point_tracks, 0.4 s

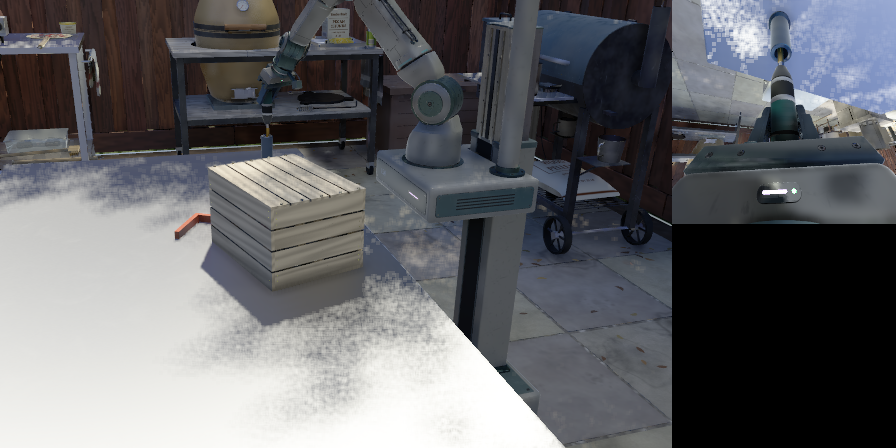R -229 -405 2171, -45 60 66, -67 27 -69, 34. Base. Camera 662, 2 -93 -37
0: (278.9, 70.3, 2.091)
1: (270.6, 97.0, 2.190)
2: (258.2, 99.3, 2.152)
base: (0.000, 0.000, 0.000)

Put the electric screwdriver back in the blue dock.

0: (279.5, 83.8, 2.108)
1: (267.3, 110.5, 2.195)
2: (262.7, 111.4, 2.181)
